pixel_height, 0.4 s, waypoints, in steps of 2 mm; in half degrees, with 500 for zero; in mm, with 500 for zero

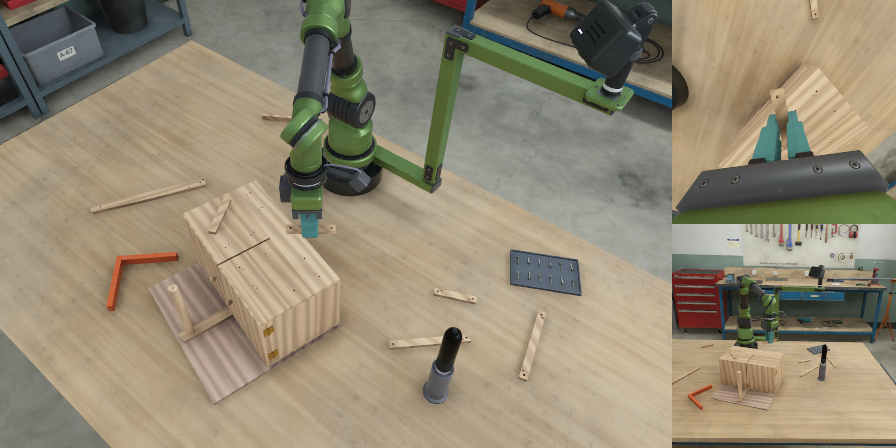R -48 745 637, 0 100 0, -1 0 -100, 14. Camera 1745, 0 76 65, 100 0 0

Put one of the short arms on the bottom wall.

R283243483499514500486
